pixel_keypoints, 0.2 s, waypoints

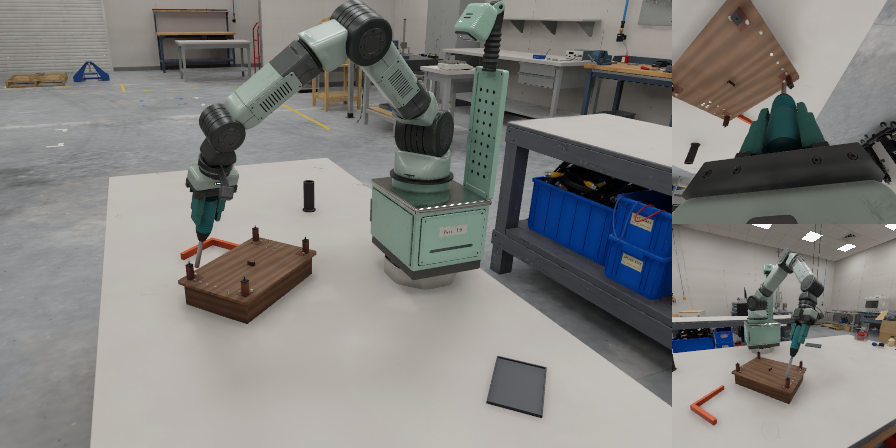R -284 -19 1157, -29 75 60, -79 18 -59, 36. Camera 659, 1 -93 -37

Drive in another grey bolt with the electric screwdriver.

R381425493376487487367490505
